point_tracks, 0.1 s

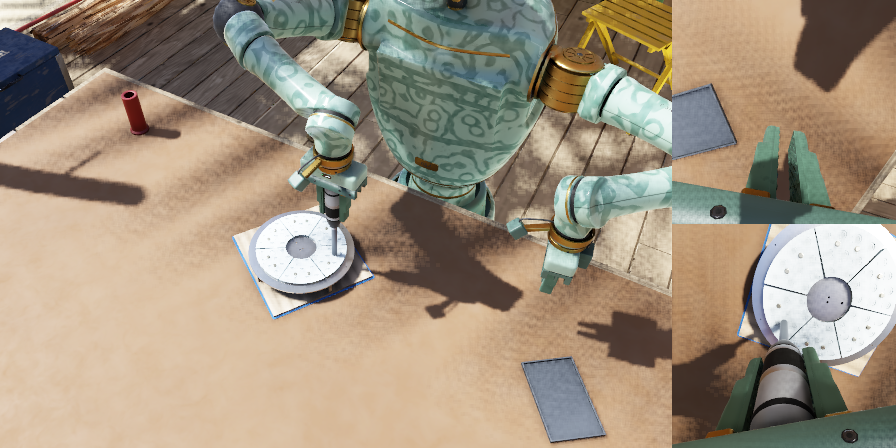R -4 -26 1104, 1 67 74, -87 -37 34, 33. L 378 104 1049, 1 67 75, 37 -69 62, 10. Base. Camera 976, 0 -66 -75
0: (332.5, 161.0, 1.015)
1: (345.3, 214.1, 1.095)
2: (321.0, 204.1, 1.113)
10: (566.2, 238.0, 0.960)
11: (548.1, 275.2, 1.059)
12: (545.5, 288.1, 1.040)
base: (0.000, 0.000, 0.000)

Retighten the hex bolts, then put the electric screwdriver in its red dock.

0: (332.3, 160.6, 1.014)
1: (342.9, 212.6, 1.096)
2: (323.2, 204.5, 1.110)
10: (565.9, 238.4, 0.960)
11: (547.9, 275.5, 1.059)
12: (545.3, 288.3, 1.040)
